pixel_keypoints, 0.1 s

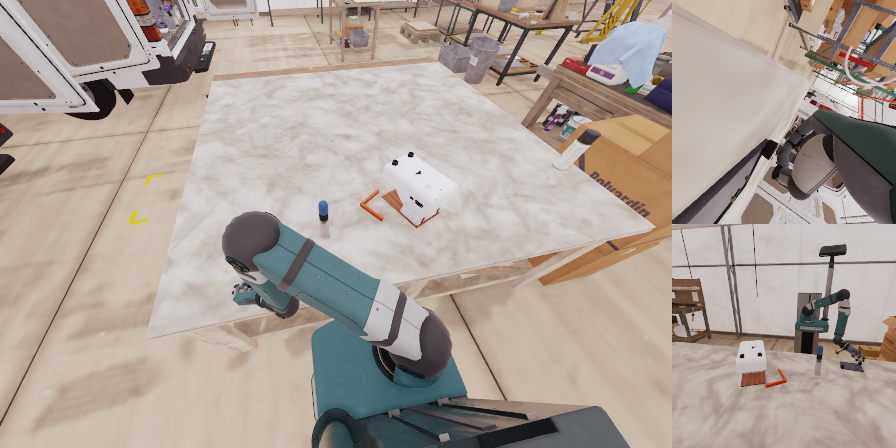R -328 203 802, -43 -46 78, -87 45 -21, 0, tips 18 41 106, 19 53 107, 7 45 63. Base. Camera 800, 0 -59 -80

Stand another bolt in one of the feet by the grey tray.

R412620500411581500405585500t501503499i501496498m500500501 B500500500
